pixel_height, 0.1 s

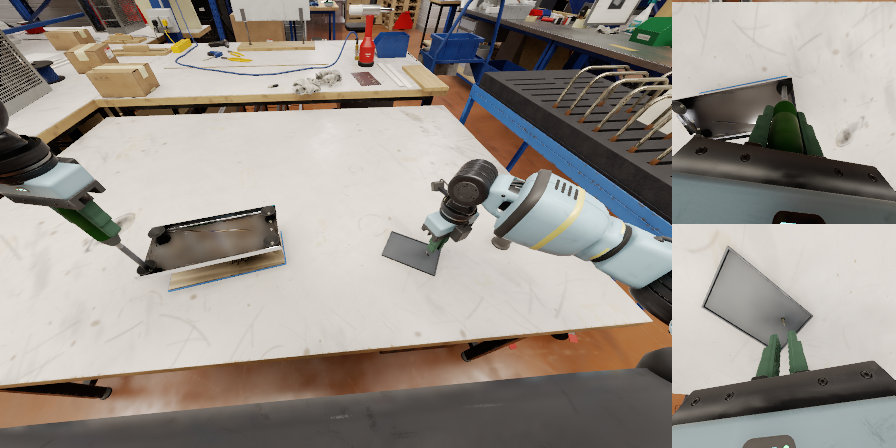R 260 481 338, 0 100 0, 91 0 41, 12. L -415 303 253, 0 100 0, -99 0 14, 30. Base. Camera 539, 0 76 65, 100 0 0

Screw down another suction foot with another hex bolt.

R435245059 L100226236500500500471 B500500500
